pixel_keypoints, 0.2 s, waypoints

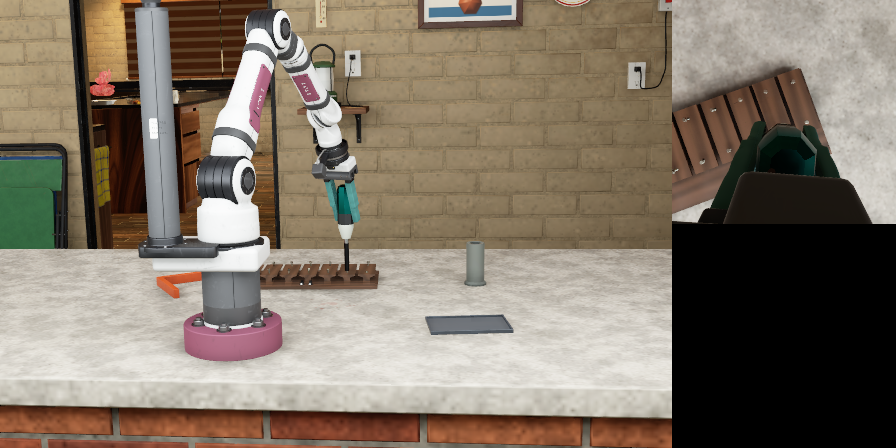R 24 -19 1951, 20 86 47, 87 6 -48, 33. Camera 487, -2 -98 -18

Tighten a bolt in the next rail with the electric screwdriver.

R499415500505488496513488504
